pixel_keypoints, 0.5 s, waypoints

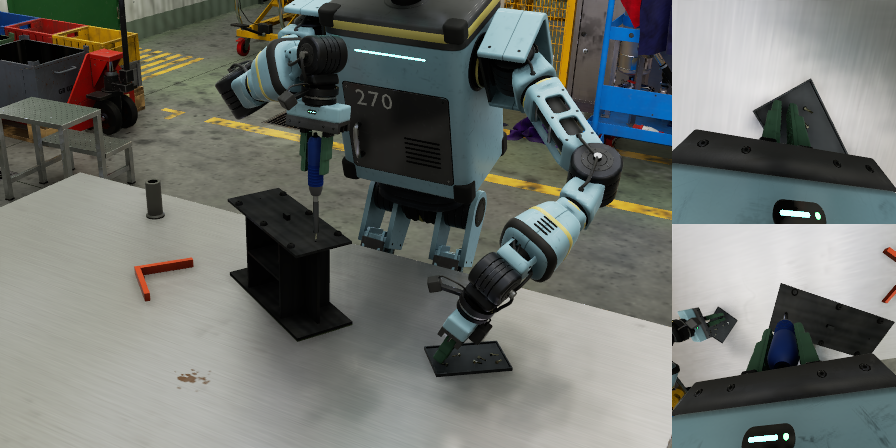R -40 -109 1684, -7 95 32, -88 -21 44, 29. L 202 245 1695, -37 72 59, 53 -36 77, 10. Base. Camera 966, 1 -91 -42

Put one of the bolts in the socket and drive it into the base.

R482320501482415505473413497 L634629500609685501601698499 B500500500
